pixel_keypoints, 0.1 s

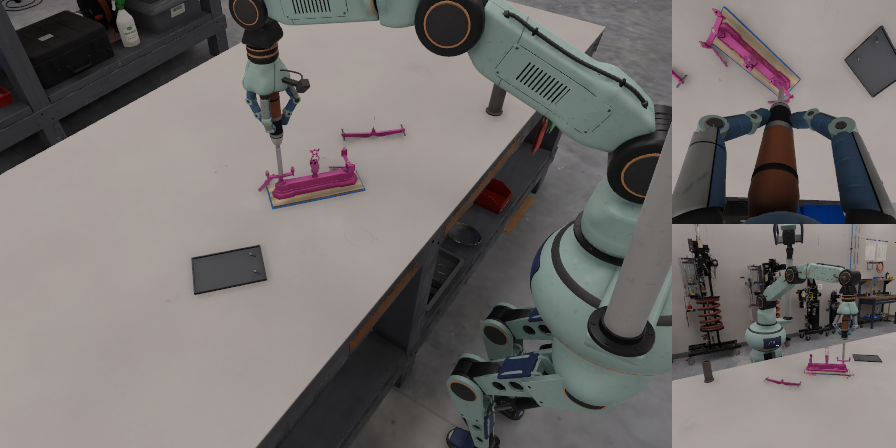R -134 -212 1064, 2 70 72, -89 34 -31, 22, tips 0 -25 144, 14 7 142, -14 7 142. Base. Camera 836, -1 -69 -73

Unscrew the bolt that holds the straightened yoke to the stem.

R429272498441345499432354498t501528485i479481481m518484485
